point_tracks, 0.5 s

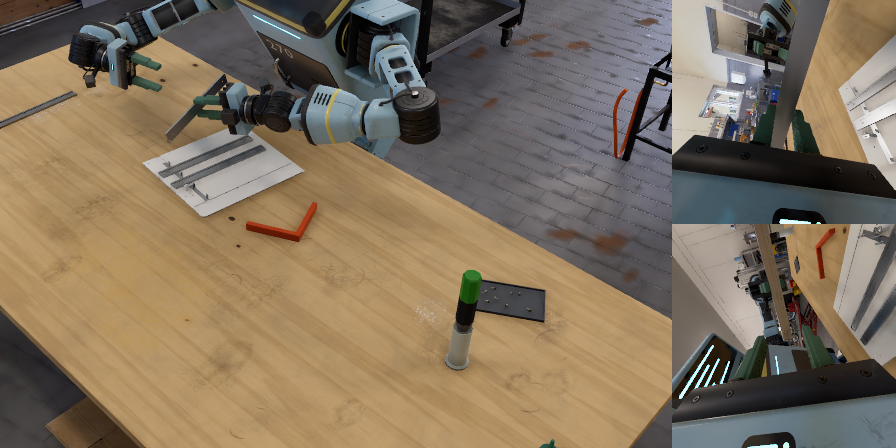R -437 -357 2029, 90 36 -24, -11 72 68, 50. L -312 -272 1944, -91 -11 40, 17 78 60, 24. Base. Camera 2036, 3 -77 -64
0: (113.1, 60.0, 2.057)
1: (154.1, 63.4, 2.005)
2: (155.1, 87.8, 2.053)
10: (245.5, 108.6, 1.896)
11: (203.1, 114.2, 1.957)
12: (198.0, 97.6, 1.930)
base: (0.000, 0.000, 0.000)

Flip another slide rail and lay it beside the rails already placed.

0: (117.2, 62.3, 2.038)
1: (158.0, 59.6, 1.981)
2: (161.2, 86.5, 2.028)
10: (221.3, 103.7, 1.910)
11: (176.4, 95.8, 1.951)
12: (175.5, 88.2, 1.938)
